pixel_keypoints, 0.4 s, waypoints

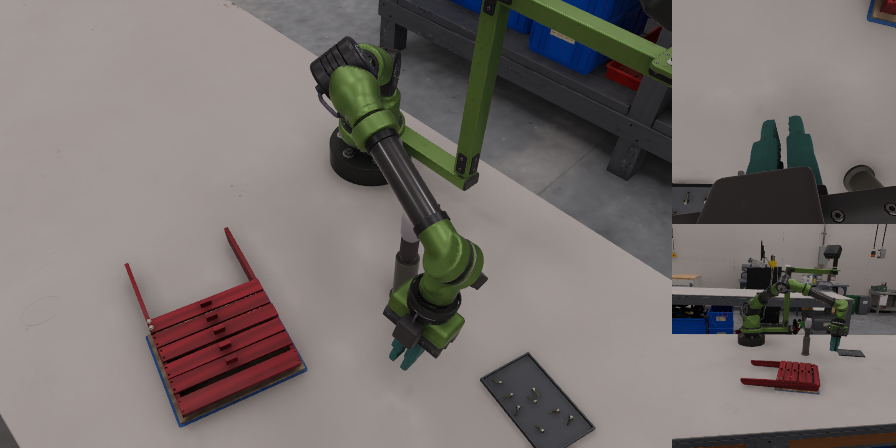R 99 191 961, -20 67 71, -73 -59 35, 11. Camera 910, 0 -68 -73

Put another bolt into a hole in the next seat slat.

R703645501668736486657710494
